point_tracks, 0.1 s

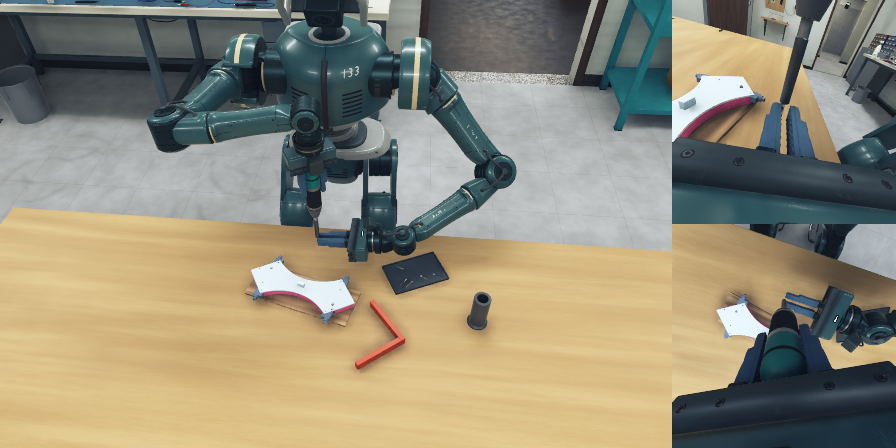R -54 -84 1299, 4 69 72, 93 -29 23, 36. L -34 39 1428, -98 -1 20, 15 -72 68, 8. Base. Camera 1123, -4 -70 -72
0: (308.3, 147.2, 1.212)
1: (300.7, 190.7, 1.292)
2: (323.1, 184.1, 1.305)
10: (367.7, 239.0, 1.404)
11: (322.5, 234.2, 1.437)
12: (320.8, 242.3, 1.418)
base: (0.000, 0.000, 0.000)

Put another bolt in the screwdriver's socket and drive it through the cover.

0: (309.5, 148.4, 1.207)
1: (303.8, 191.4, 1.289)
2: (322.4, 185.9, 1.299)
10: (370.5, 238.9, 1.402)
11: (325.3, 234.0, 1.436)
12: (323.5, 242.3, 1.416)
